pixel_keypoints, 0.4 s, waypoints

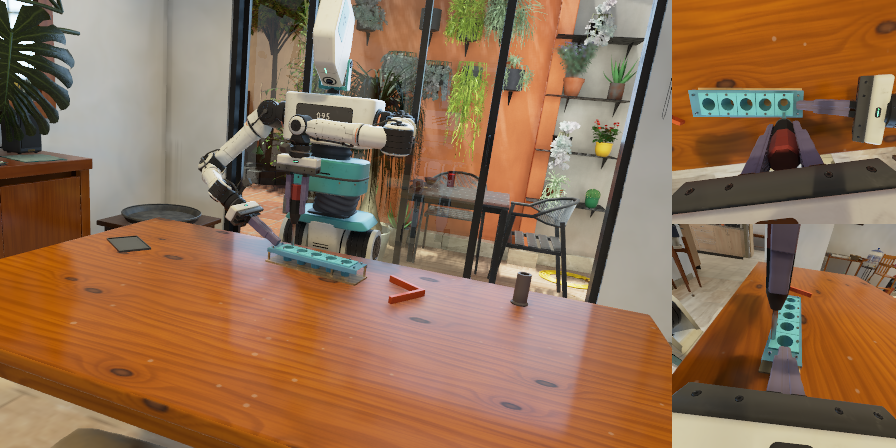R -191 53 1576, 74 63 -24, -43 17 -89, 0. L -127 -47 1554, -9 97 24, -94 -16 29, 34. Base. Camera 500, 10 -97 -23

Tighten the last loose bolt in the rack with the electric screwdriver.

R413489501441524504437526498 L461413492455469489461471495 B500500500
